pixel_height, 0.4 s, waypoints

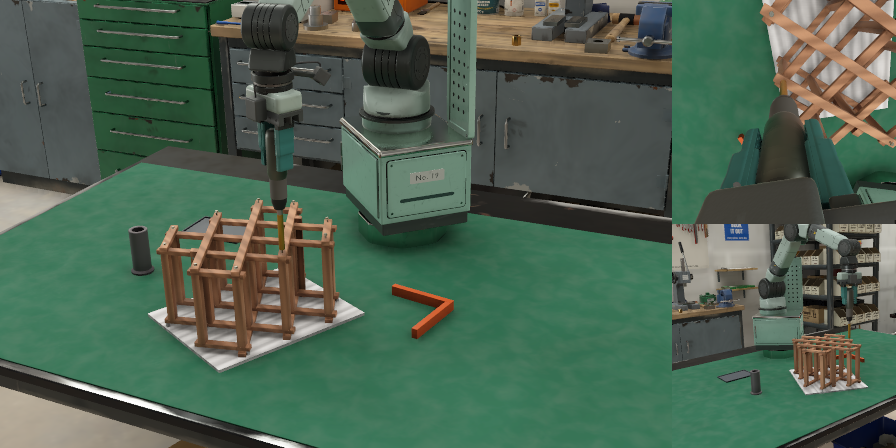R -118 553 1561, -1 100 0, -61 0 79, 34. Camera 896, -1 40 92, 100 3 0

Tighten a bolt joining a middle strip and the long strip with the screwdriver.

R277161340500500500466
